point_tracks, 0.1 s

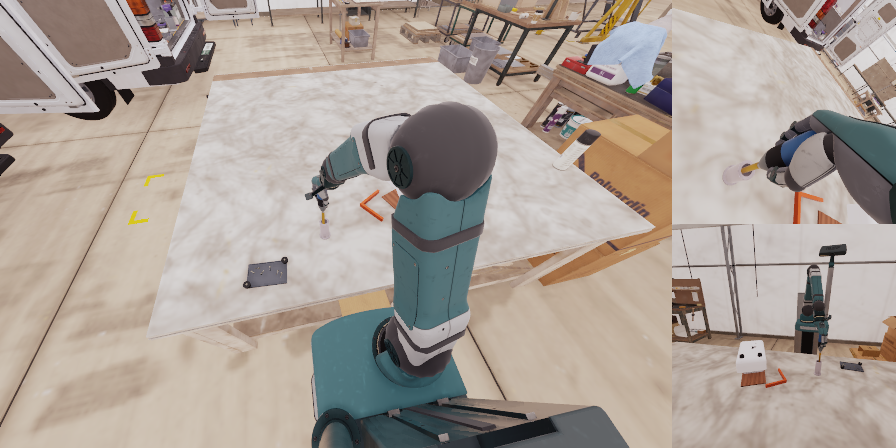R -45 -80 786, 7 63 77, -43 -68 59, 28, tips 15 28 124, 24 72 125, 6 71 125. Base. Camera 801, 0 -59 -80
0: (317.5, 172.7, 0.693)
1: (324.9, 204.6, 0.772)
2: (319.4, 196.1, 0.800)
3: (0.015, 0.028, 0.124)
4: (0.024, 0.072, 0.125)
5: (0.006, 0.071, 0.125)
base: (0.000, 0.000, 0.000)

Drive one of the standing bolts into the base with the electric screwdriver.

0: (312.0, 164.6, 0.658)
1: (319.7, 197.3, 0.741)
2: (315.6, 191.4, 0.760)
3: (0.018, 0.057, 0.113)
4: (0.022, 0.057, 0.121)
5: (0.006, 0.059, 0.121)
